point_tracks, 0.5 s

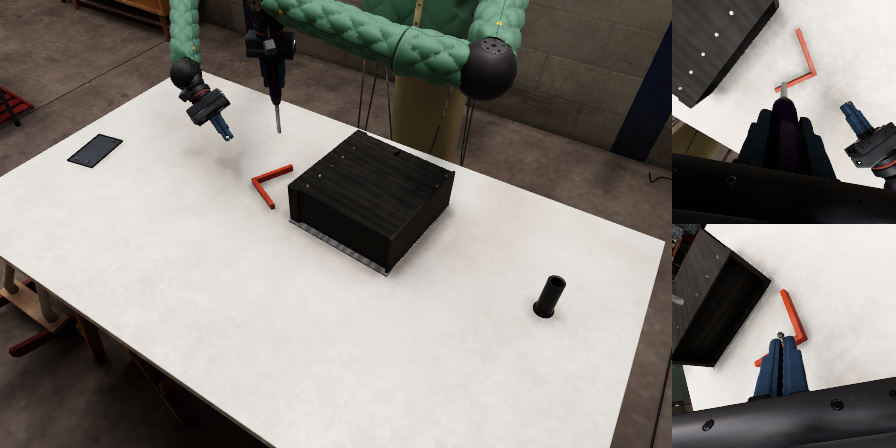R -306 -249 1447, 56 83 0, -82 56 10, 2. L -152 -351 1267, 0 70 72, -99 -8 9, 27. Base. Camera 1758, 0 -70 -71
0: (202.6, 99.4, 1.447)
1: (229.6, 132.4, 1.446)
2: (223.4, 136.9, 1.448)
10: (268.8, 33.9, 1.182)
11: (264.0, 80.1, 1.269)
12: (282.8, 81.2, 1.265)
base: (0.000, 0.000, 0.000)

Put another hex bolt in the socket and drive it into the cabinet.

0: (233.8, 104.0, 1.427)
1: (262.0, 134.8, 1.412)
2: (256.0, 138.1, 1.404)
10: (268.5, 33.7, 1.181)
11: (265.7, 80.0, 1.269)
12: (280.6, 80.9, 1.266)
